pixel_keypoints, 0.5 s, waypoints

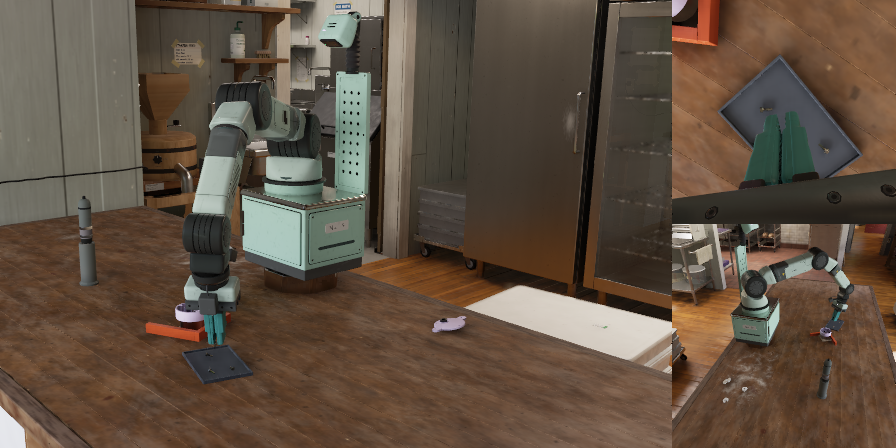R -230 215 1455, 0 89 46, 100 3 -7, 6. Camera 597, 1 -97 -23

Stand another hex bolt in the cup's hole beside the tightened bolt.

R379576502365633518375631525
